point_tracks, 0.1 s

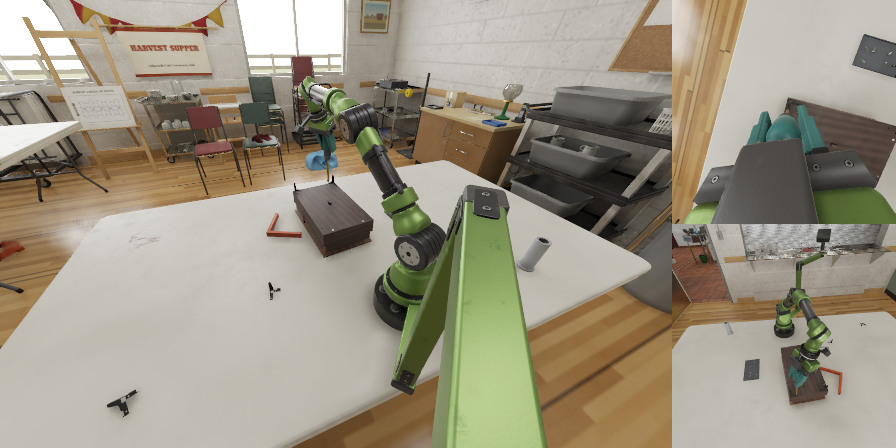R -30 -304 901, 25 56 79, 77 38 -51, 39. Camera 561, 0 -80 -60
0: (318.1, 117.5, 0.807)
1: (321.9, 144.2, 0.916)
2: (333.2, 147.3, 0.886)

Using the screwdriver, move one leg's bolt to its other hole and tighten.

0: (318.2, 117.8, 0.808)
1: (322.9, 144.8, 0.915)
2: (332.2, 147.3, 0.890)
